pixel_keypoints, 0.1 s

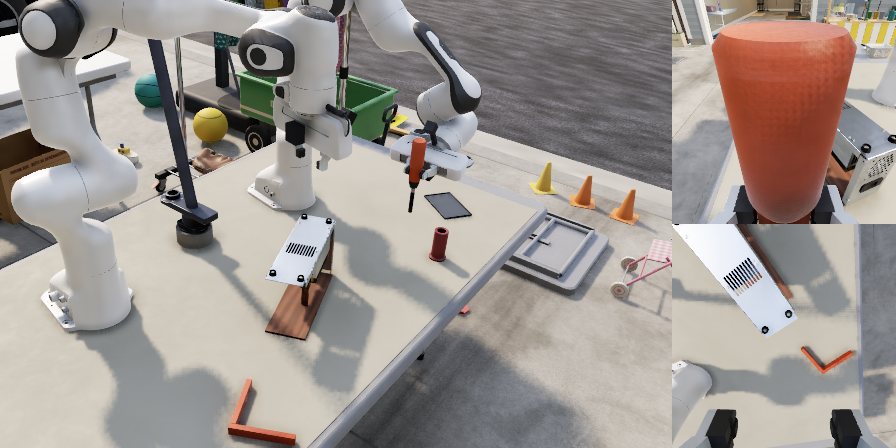R -50 -132 1259, -5 84 53, 66 43 -62, 56. L 198 -129 1577, -57 55 -61, -82 -34 46, 29. Camera 1012, 6 -85 -53

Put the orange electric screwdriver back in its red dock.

R470319491456394491480415491 L613390520588422516595426525
